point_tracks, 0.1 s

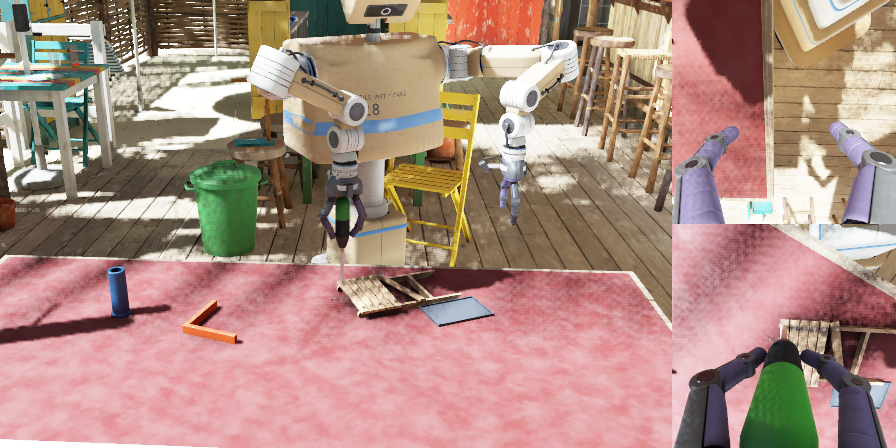R 16 21 1747, -3 93 36, 94 -10 34, 36, tips 0 -27 145, 0 26 146. L 456 -34 1906, 0 93 37, -1 -37 93, 100, tips 0 58 146, 0 -58 147. Base. Camera 828, 0 -93 -37
0: (343.2, 184.5, 1.704)
1: (331.0, 232.8, 1.738)
2: (352.4, 230.3, 1.757)
3: (0.000, -0.027, 0.145)
4: (0.000, 0.026, 0.146)
10: (511.6, 166.6, 1.862)
11: (502.1, 202.2, 1.962)
12: (512.8, 218.3, 1.851)
13: (0.000, 0.058, 0.146)
14: (0.000, -0.058, 0.147)
base: (0.000, 0.000, 0.000)

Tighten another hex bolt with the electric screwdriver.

0: (343.1, 184.9, 1.705)
1: (330.9, 233.2, 1.739)
2: (352.1, 230.7, 1.757)
3: (0.000, -0.026, 0.146)
13: (0.000, 0.059, 0.146)
